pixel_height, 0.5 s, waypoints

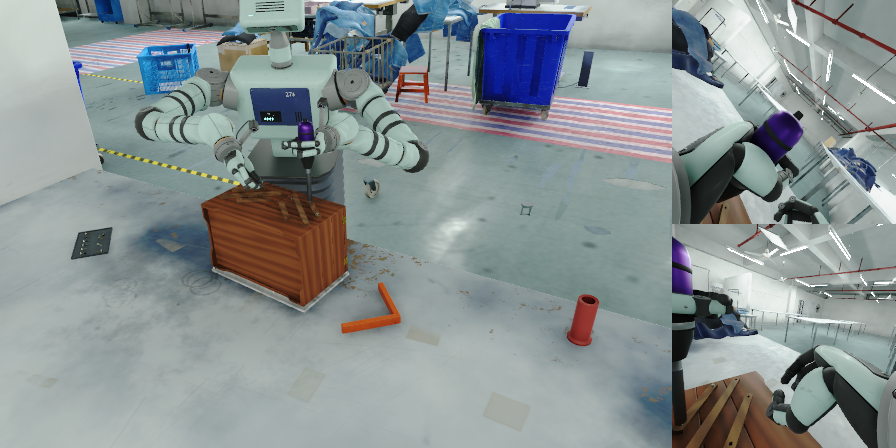R -188 492 1050, 64 72 -26, -9 -26 -96, 4, tips 15 27 90, 15 52 92, 5 36 62. L -125 399 1064, -92 -8 -39, -39 -2 92, 0, tips 10 -33 99, 16 -30 99, 5 -36 69. Base. Camera 750, -2 49 87, 100 4 0

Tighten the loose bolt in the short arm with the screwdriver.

R260188258500500500499t500501500i500500500m500500500 L285147349500500500500t516479489i506522482m500500493 B500499500
